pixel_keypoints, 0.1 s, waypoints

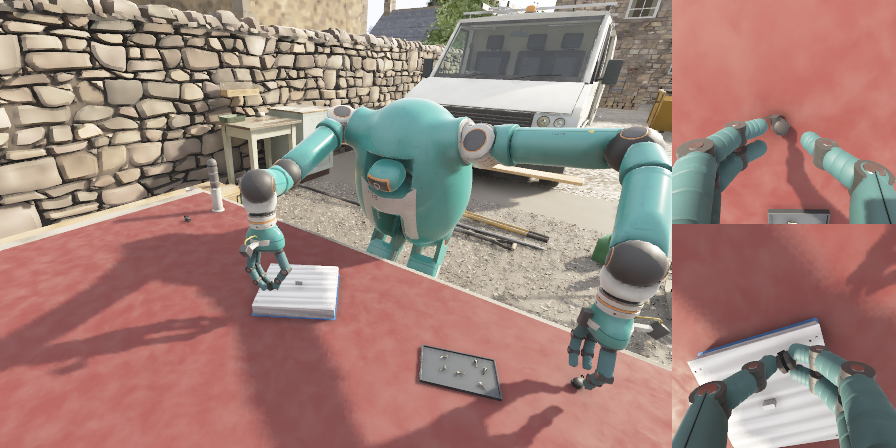R -153 137 791, 4 93 37, -95 -8 31, 9, tips 0 -14 145, 12 12 146, -12 13 147. L 464 273 624, -2 90 43, -31 40 -86, 31, tips 0 25 145, 12 -23 147, -12 -24 147. Base. Camera 1312, 2 -90 -43

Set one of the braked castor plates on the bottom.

R418519484426590491421584497t500508496i500493497m500495498 L769640502750729506742701498t500499500i500501500m500500500 B499500500
